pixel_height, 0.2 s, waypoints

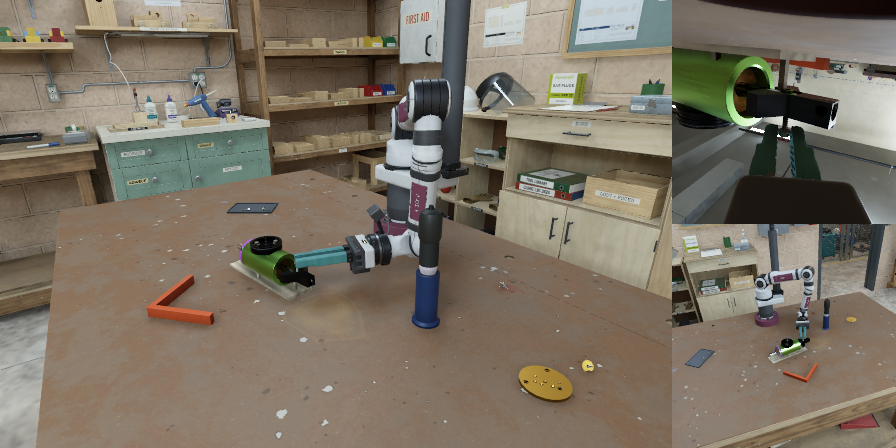R -79 336 710, -98 3 -20, 20 0 -98, 11. Camera 408, -1 35 94, 100 3 0

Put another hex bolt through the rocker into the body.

R300260071500500500489
